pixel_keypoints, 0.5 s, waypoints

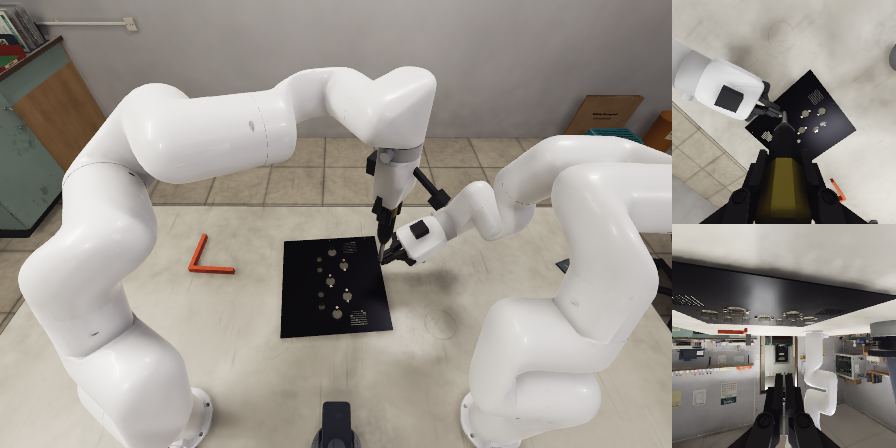R 134 84 843, -88 48 7, 34 71 -62, 2. L 112 -31 678, 1 66 75, -61 60 -52, 33. Camera 806, 0 -66 -75

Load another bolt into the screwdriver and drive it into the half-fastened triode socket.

R593519487551549485553556490 L560408497552481510554471487
